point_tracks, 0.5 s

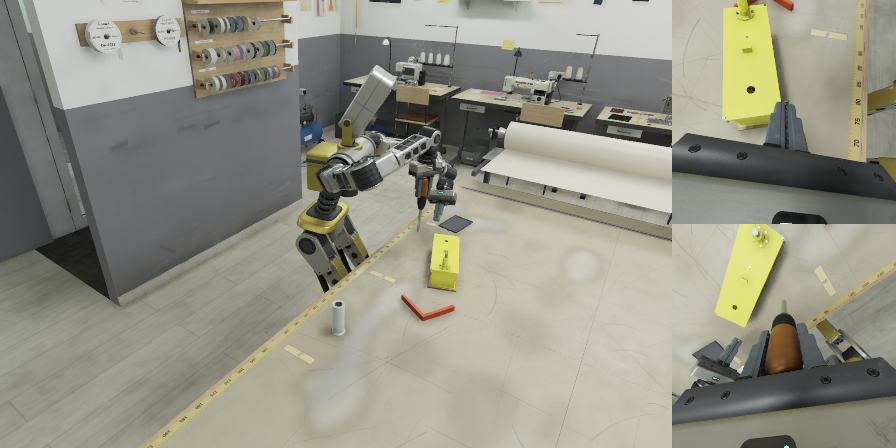R 312 -112 1584, -1 88 48, -88 22 -41, 33. L 415 -24 1814, -29 91 -29, -84 -10 53, 2. Base. Camera 982, 1 -88 -48
0: (425.4, 160.4, 1.526)
1: (427.6, 190.6, 1.595)
2: (415.8, 193.3, 1.573)
10: (442.3, 191.1, 1.849)
11: (433.3, 216.8, 1.820)
12: (438.3, 217.3, 1.809)
base: (0.000, 0.000, 0.000)

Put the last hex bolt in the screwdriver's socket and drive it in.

0: (424.2, 160.2, 1.530)
1: (422.8, 191.0, 1.593)
2: (418.3, 192.1, 1.585)
10: (428.4, 205.5, 1.805)
11: (418.7, 226.1, 1.736)
12: (423.8, 226.8, 1.729)
